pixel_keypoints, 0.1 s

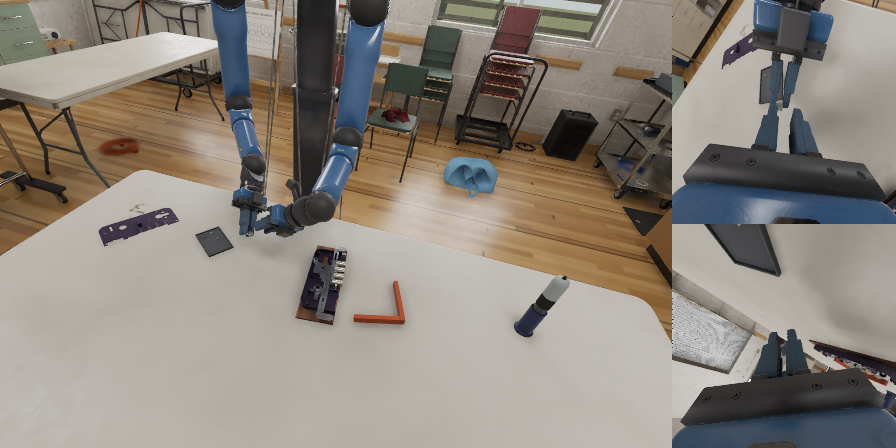R -265 22 960, -1 94 -34, 64 27 72, 12. L -207 8 922, -76 23 61, 65 27 71, 20. Base. Camera 724, 8 -77 -64

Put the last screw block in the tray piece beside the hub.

R414455501407508504414511497 L450489511428506509416500508 B500500500
